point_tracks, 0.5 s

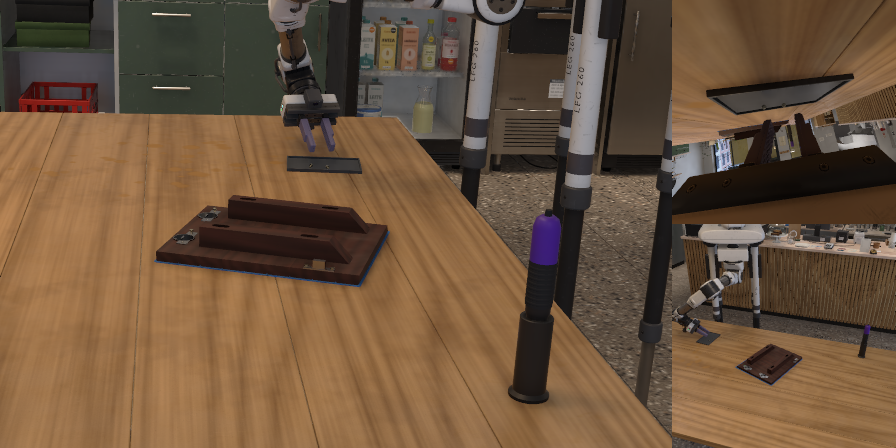R -30 -159 2233, 25 77 -59, 95 -6 32, 30. Base. Camera 591, 5 -95 -31
0: (306.2, 101.0, 2.304)
1: (308.2, 143.8, 2.225)
2: (332.1, 142.9, 2.241)
base: (0.000, 0.000, 0.000)

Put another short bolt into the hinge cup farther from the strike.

0: (308.6, 110.8, 2.292)
1: (314.9, 154.0, 2.216)
2: (330.7, 153.4, 2.226)
